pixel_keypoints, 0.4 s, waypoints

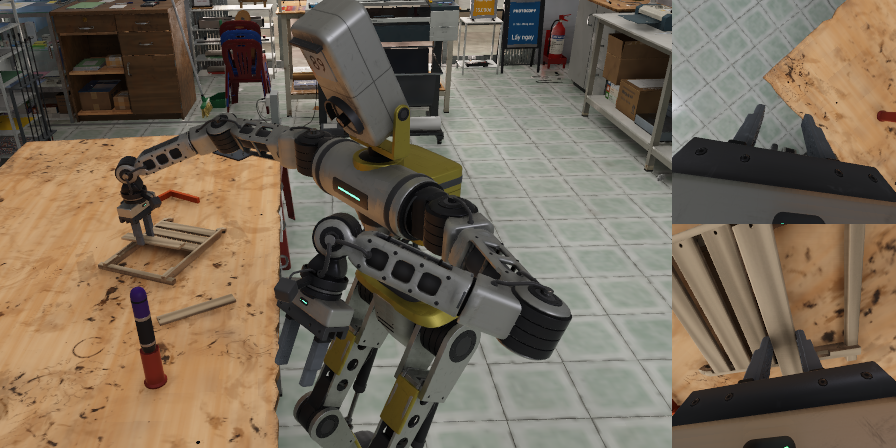R -539 37 1754, 6 86 50, -37 48 -79, 33. L -60 211 917, -30 93 19, -63 -35 69, 52. Base. Camera 1664, -2 -88 -47

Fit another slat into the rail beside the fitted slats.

R300473493316521492313528508 L482601500 B500500500
